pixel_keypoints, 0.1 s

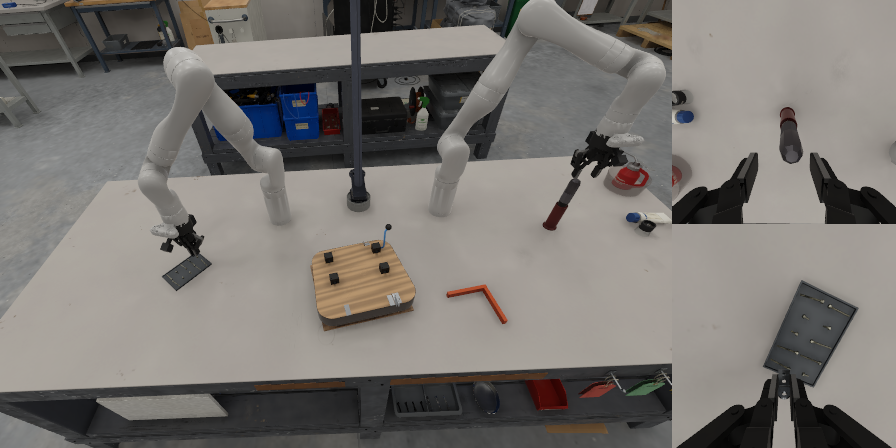R -499 87 1131, 5 71 70, -96 -15 22, 11. L 819 -171 1061, 5 70 71, -100 5 2, 56. Camera 929, -5 -71 -71

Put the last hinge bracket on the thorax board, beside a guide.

R348498497364534500358535494
